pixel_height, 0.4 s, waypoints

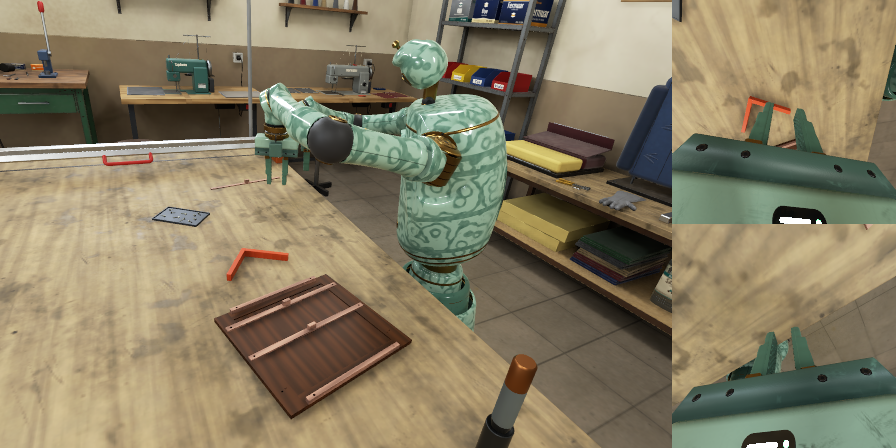R -73 487 1429, 0 100 0, -9 0 100, 21. L -132 397 1032, 1 100 0, 100 -1 3, 30. Base. Camera 598, 4 45 89, 100 -8 0

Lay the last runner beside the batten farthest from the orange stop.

R305165111500500500500 L276179201500500500500 B534456433
